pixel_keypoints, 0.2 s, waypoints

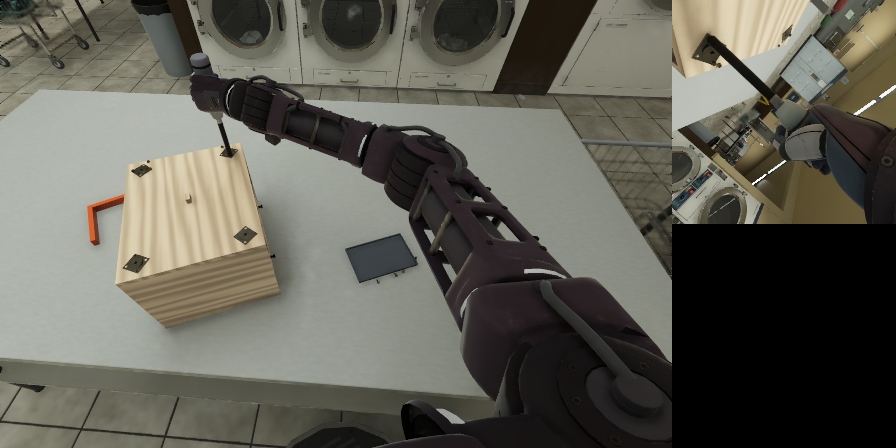R -234 -271 619, -18 -71 68, -97 23 -2, 0, tips 30 53 86, 17 30 59, 5 29 59, -8 25 55, -18 24 53. Base. Head -26 51. Camera 648, 0 -62 -78

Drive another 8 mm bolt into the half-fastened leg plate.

R374338504385292504375296504t499502499i502509487m500509491r499510490l500509486 B500500500 E501500
